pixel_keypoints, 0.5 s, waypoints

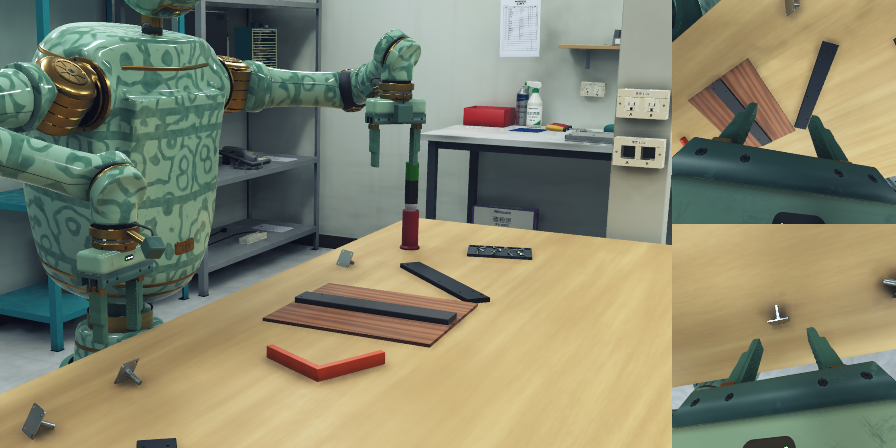R -312 149 1358, -2 98 21, -45 18 -88, 62. L 115 -126 1879, -2 98 19, 93 -6 36, 72. Base. Camera 502, 2 -98 -20

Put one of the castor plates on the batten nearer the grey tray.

R286593513305700511268725512 L559313500578403500536405500 B500500500
